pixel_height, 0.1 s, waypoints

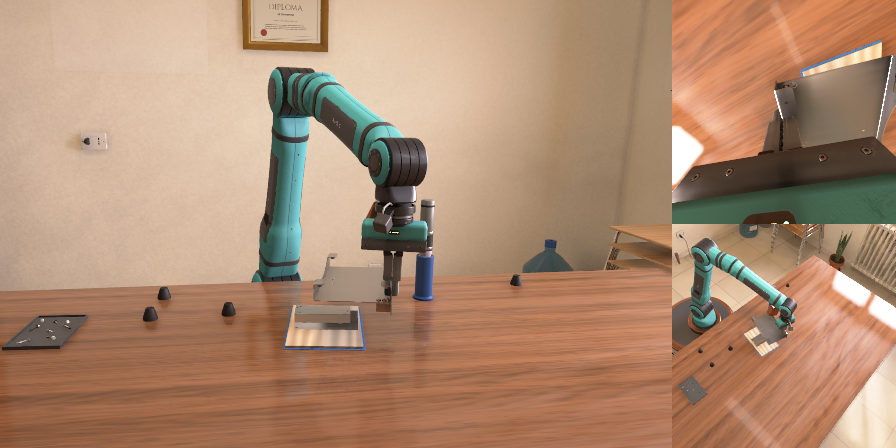R 104 313 942, -1 100 -1, -99 -1 11, 2. Base. Camera 418, 0 21 98, 100 -2 0

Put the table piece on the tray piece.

R357298083502490501498 B500501500
